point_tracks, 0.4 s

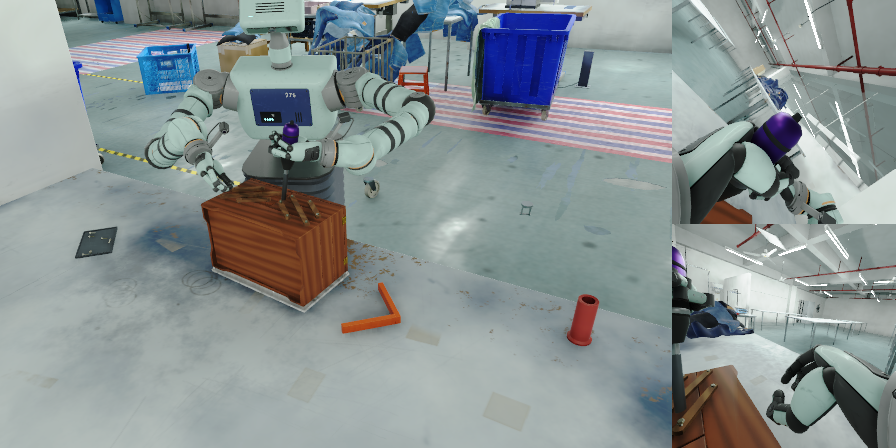R -238 -74 1159, 67 73 12, -10 25 -96, 4, tips 15 27 91, 15 52 92, 5 36 62. L -145 -193 1134, -87 -42 25, 45 -49 75, 0, tips 11 -37 96, 17 -26 97, 5 -37 68. Base. Camera 750, -4 -87 -49
0: (192.0, 150.2, 1.144)
1: (231.1, 189.1, 1.170)
2: (227.9, 191.1, 1.147)
3: (0.015, 0.027, 0.091)
4: (0.015, 0.052, 0.092)
5: (0.005, 0.036, 0.062)
10: (316.3, 156.8, 1.105)
11: (271.8, 133.9, 1.141)
12: (266.9, 137.2, 1.126)
13: (0.011, -0.037, 0.096)
14: (0.017, -0.026, 0.097)
15: (0.005, -0.037, 0.068)
base: (0.000, 0.000, 0.000)

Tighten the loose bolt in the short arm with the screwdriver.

0: (192.0, 150.2, 1.144)
1: (231.1, 189.0, 1.170)
2: (227.9, 191.0, 1.147)
3: (0.015, 0.028, 0.091)
10: (315.0, 156.4, 1.108)
11: (270.6, 133.8, 1.145)
12: (265.7, 137.0, 1.130)
13: (0.025, -0.052, 0.090)
14: (0.021, -0.009, 0.083)
15: (0.005, -0.036, 0.062)
